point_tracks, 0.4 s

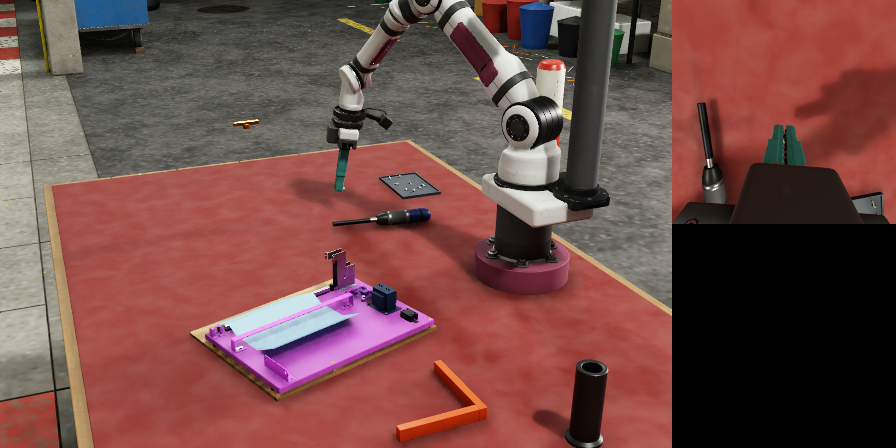R 7 -86 1859, -13 90 42, -8 -43 90, 2. Camera 1456, -2 -92 -38
0: (345.7, 131.9, 1.809)
1: (338.5, 185.6, 1.849)
2: (337.6, 181.7, 1.868)

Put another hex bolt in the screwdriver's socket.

0: (336.2, 149.0, 1.735)
1: (325.4, 204.0, 1.775)
2: (323.7, 200.0, 1.792)
